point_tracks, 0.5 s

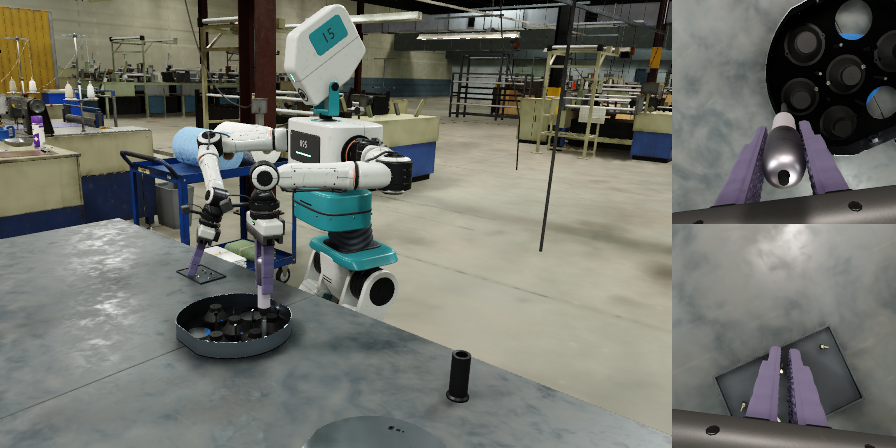R -467 154 1757, -36 92 17, -24 -27 93, 9. L -167 143 1262, -3 97 26, -42 -25 87, 36. Base. Camera 1409, 3 -96 -27
0: (202.6, 236.7, 1.737)
1: (190.7, 272.0, 1.744)
2: (190.8, 268.9, 1.771)
10: (263.1, 235.0, 1.231)
11: (259.5, 280.4, 1.286)
12: (266.7, 288.7, 1.237)
base: (0.000, 0.000, 0.000)

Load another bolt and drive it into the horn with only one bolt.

0: (202.6, 237.0, 1.737)
1: (190.7, 272.4, 1.744)
2: (190.9, 269.2, 1.771)
10: (261.7, 235.8, 1.227)
11: (260.2, 283.7, 1.267)
12: (262.9, 286.9, 1.250)
